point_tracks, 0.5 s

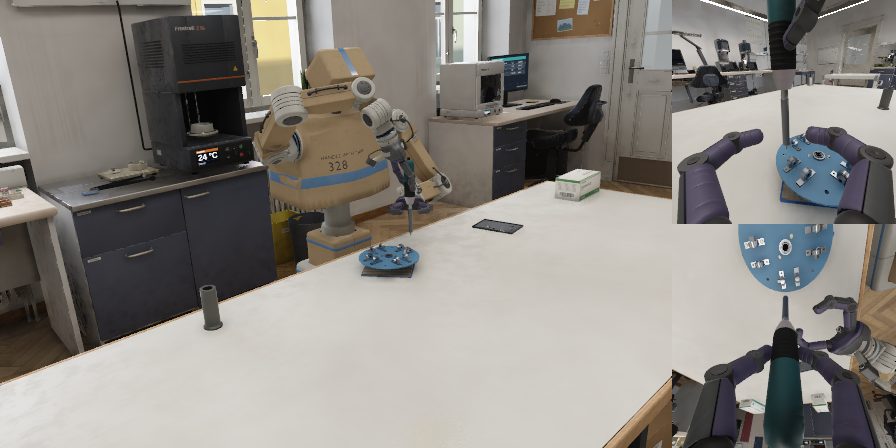R 214 -113 1602, 43 81 40, -33 -27 90, 24, tips 0 -19 145, 0 21 146. L 228 -34 1672, -10 31 -94, -99 3 12, 44, tips 0 31 130, 0 -29 131. Base. Camera 643, -7 -95 -31
0: (391.9, 149.0, 1.554)
1: (411.4, 185.9, 1.582)
2: (404.7, 182.8, 1.622)
3: (0.000, -0.019, 0.145)
4: (0.000, 0.021, 0.146)
10: (408.7, 201.0, 1.785)
11: (399.2, 212.3, 1.676)
12: (420.2, 211.6, 1.668)
13: (0.000, 0.031, 0.130)
14: (0.000, -0.029, 0.131)
base: (0.000, 0.000, 0.000)

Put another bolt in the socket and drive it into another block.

0: (384.1, 161.7, 1.544)
1: (402.6, 198.1, 1.579)
2: (398.2, 195.8, 1.605)
3: (0.000, 0.008, 0.132)
4: (0.000, -0.020, 0.122)
10: (398.4, 199.0, 1.750)
11: (390.1, 210.2, 1.638)
12: (411.6, 209.1, 1.634)
14: (0.000, -0.030, 0.131)
base: (0.000, 0.000, -0.001)
